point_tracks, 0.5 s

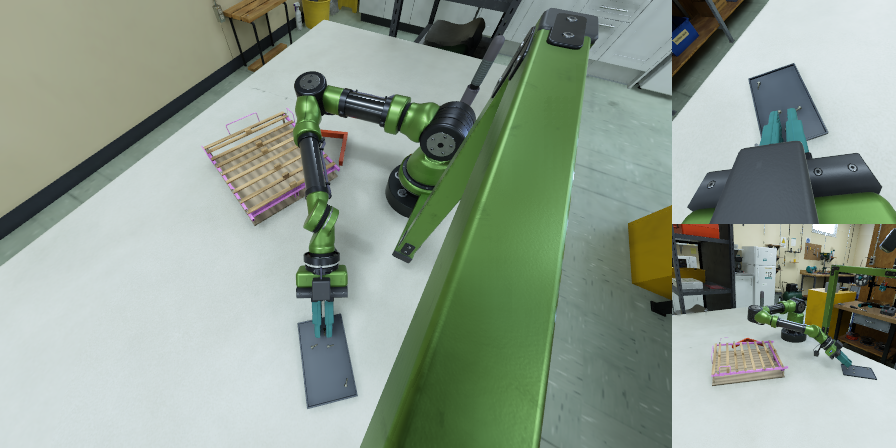R -25 207 445, 2 99 12, -100 2 -1, 11. Camera 528, 0 -47 -88
0: (321.2, 268.4, 0.431)
1: (330.4, 326.8, 0.445)
2: (314.7, 327.2, 0.445)

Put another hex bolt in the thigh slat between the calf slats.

0: (322.1, 270.2, 0.441)
1: (331.1, 327.2, 0.455)
2: (315.7, 327.5, 0.455)
